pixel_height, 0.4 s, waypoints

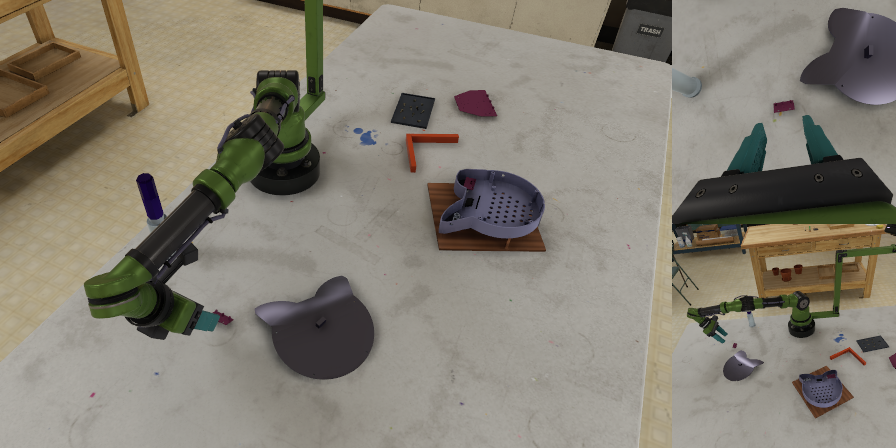R -221 736 528, 26 85 46, 88 0 -48, 51. Camera 811, 1 70 71, 100 -1 0

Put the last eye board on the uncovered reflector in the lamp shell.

R215319015501500499500
